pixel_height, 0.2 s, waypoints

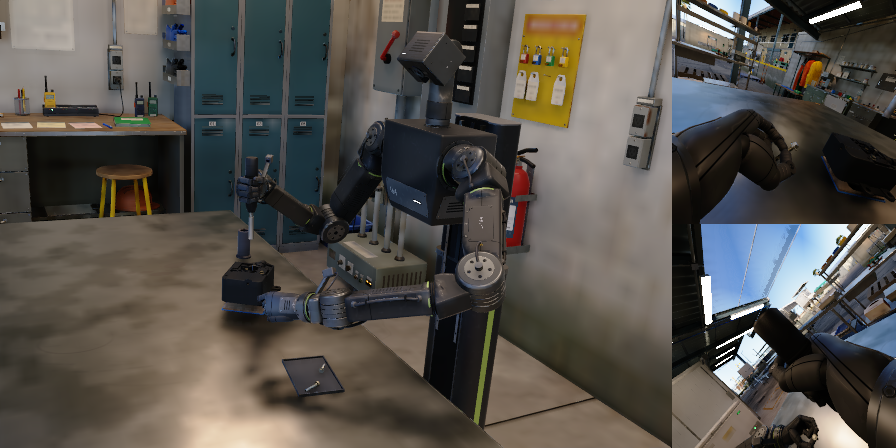R -155 369 1538, 59 -9 -80, -81 -15 -57, 0, tips 30 52 88, 16 29 62, 5 29 63, -7 23 59, -17 23 58. L -105 592 1361, -28 45 85, 96 15 24, 0, tips 16 -35 90, 16 -46 91, 5 -38 53, -9 -36 47, -18 -35 43. Base. Camera 699, 2 28 96, 100 -6 0

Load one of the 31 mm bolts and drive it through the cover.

R268185348501490501500t498511493i501510481m500506478r499511481l497511478 L269298113524495504500t502487492i503514489m500500500r500500500l501501501 B500500500
